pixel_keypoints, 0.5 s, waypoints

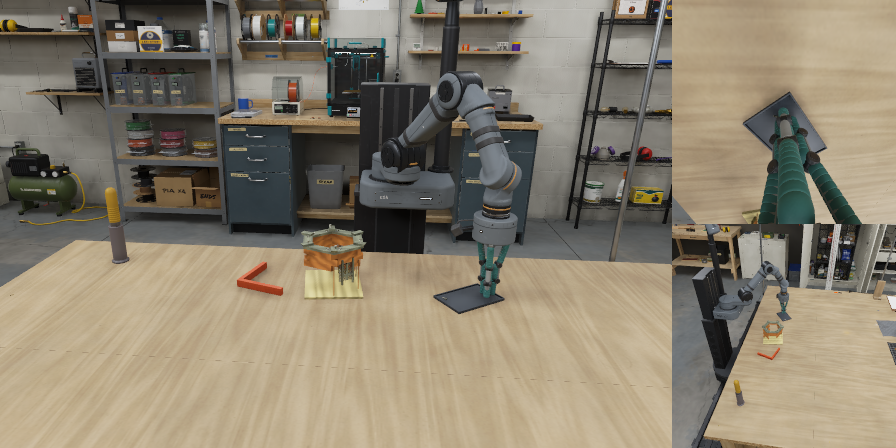R 379 166 1260, 0 94 33, 60 26 -75, 9. Base. Camera 595, 0 -94 -33

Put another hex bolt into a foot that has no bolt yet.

R629486506604543505607551508 B500500500
